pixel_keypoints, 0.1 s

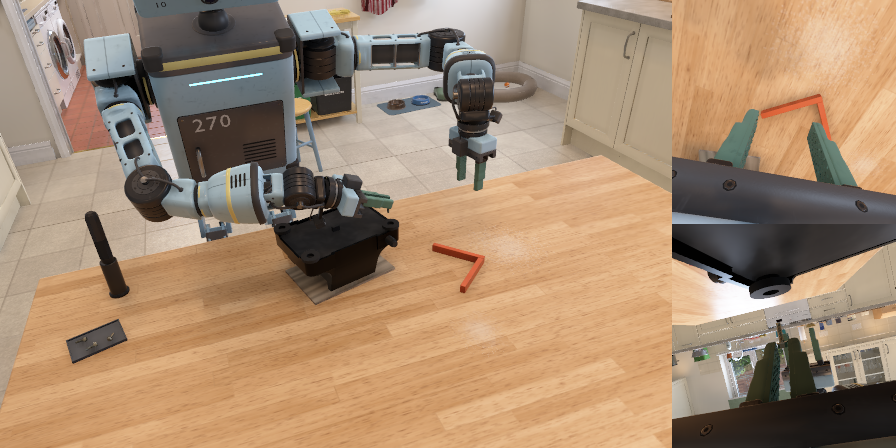R 112 -51 1187, 91 11 39, -29 -50 82, 11. L 316 -104 1248, 8 84 53, 45 45 -77, 51. Base. Camera 1550, -7 -84 -53

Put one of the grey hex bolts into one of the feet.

R501466511551479513548472506 L635362500642442500622425500
